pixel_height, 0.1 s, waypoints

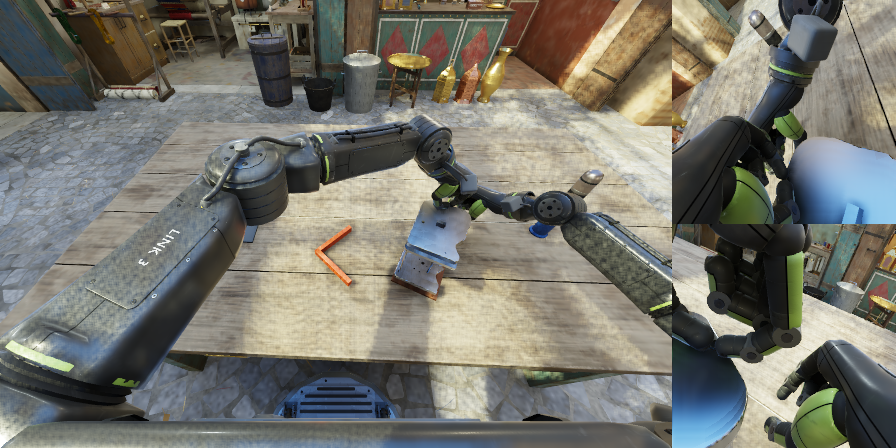R 312 481 438, -43 90 13, -19 -23 96, 9, tips 15 30 124, 15 64 126, 7 43 75, -10 41 66, -22 39 60. L 264 409 395, 5 100 1, -94 5 -34, 0, tips 18 -37 105, 19 -54 107, 6 -44 66, -10 -42 58, -21 -41 53. Base. Head 0 50. Camera 564, 0 77 64, 100 0 0

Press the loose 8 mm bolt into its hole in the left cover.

R450213083500500500501t500500500i500500500m500500500r500500499l500500500 L446206154t500499499i501503498m500500501r499502500l501500500 B500500500 E502500
